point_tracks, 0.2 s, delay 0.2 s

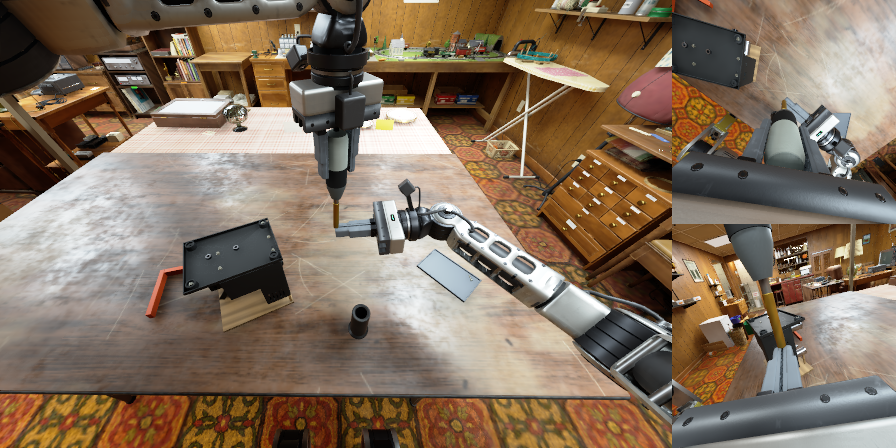R 11 13 474, -99 9 9, 0 -72 70, 1. L 1 -94 363, 0 70 72, 89 -32 32, 37. Base. Head 0 46. Camera 564, 0 -70 -72
0: (397.7, 224.4, 0.464)
1: (340.1, 232.9, 0.467)
2: (339.9, 225.5, 0.482)
10: (336.2, 79.9, 0.277)
11: (350.9, 161.2, 0.372)
12: (319.7, 169.7, 0.354)
base: (0.000, 0.000, 0.000)
head: (0.000, 0.801)

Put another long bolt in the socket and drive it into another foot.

0: (397.6, 224.7, 0.464)
1: (340.1, 236.0, 0.462)
2: (339.9, 223.3, 0.488)
10: (335.9, 78.7, 0.276)
11: (348.5, 161.3, 0.370)
12: (322.7, 168.4, 0.355)
